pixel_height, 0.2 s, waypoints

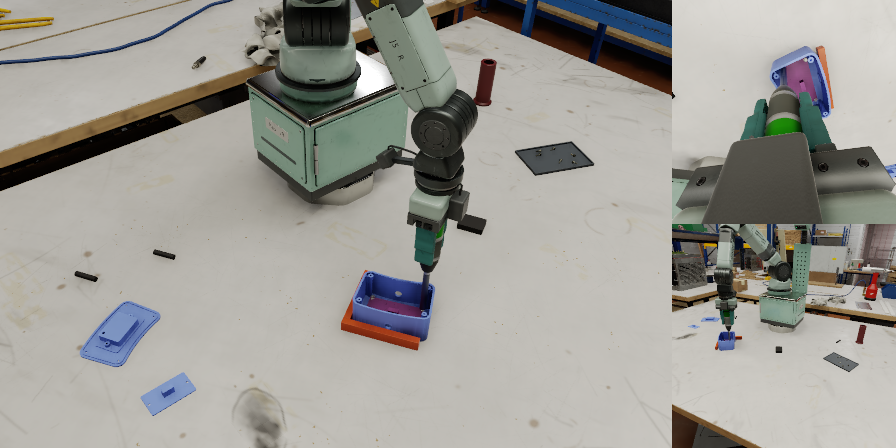R 146 660 719, 1 100 -1, -46 -1 -89, 35. Camera 816, 0 65 76, 100 0 0

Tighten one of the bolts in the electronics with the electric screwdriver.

R428249150501500500465
